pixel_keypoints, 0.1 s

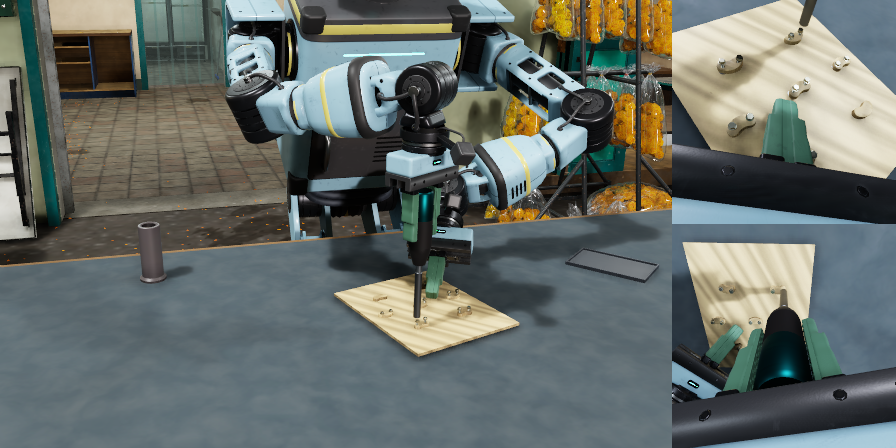R 125 8 1035, -1 95 33, -72 22 -66, 35. L 164 112 1187, -23 79 -57, -96 -9 26, 0. Base. Camera 513, 0 -95 -32

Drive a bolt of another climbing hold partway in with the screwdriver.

R587390501593503498574513505 L604516501589599502600601502
